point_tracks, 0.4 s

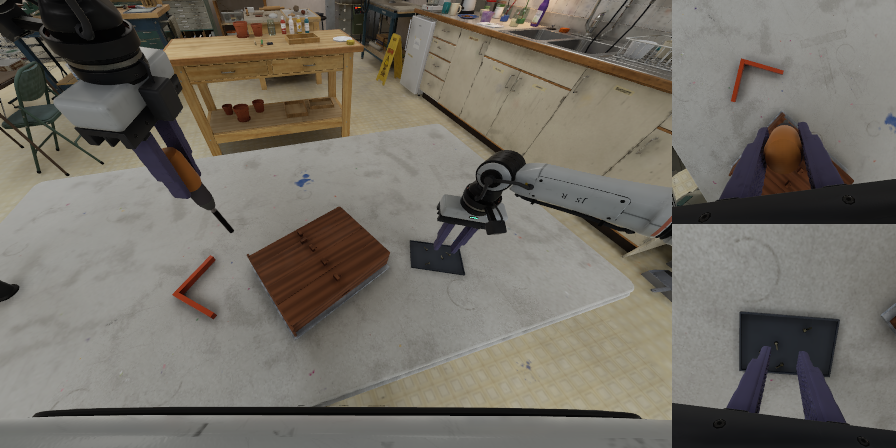R 303 61 618, 0 61 79, -97 -19 14, 34. L -252 -73 374, -12 54 84, 3 -84 54, 37. Base. Head 0 50. Camera 578, 0 -64 -77
0: (464.6, 217.5, 0.523)
1: (454.9, 247.0, 0.614)
2: (434.6, 243.1, 0.622)
10: (140.9, 111.0, 0.274)
11: (191.0, 167.6, 0.390)
12: (177.6, 192.5, 0.359)
base: (0.000, 0.000, 0.000)
head: (0.002, 0.872)

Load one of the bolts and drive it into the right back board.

0: (464.1, 219.2, 0.542)
1: (454.0, 244.7, 0.639)
2: (435.4, 245.8, 0.637)
10: (140.4, 110.4, 0.273)
11: (189.6, 169.4, 0.386)
12: (178.6, 189.9, 0.361)
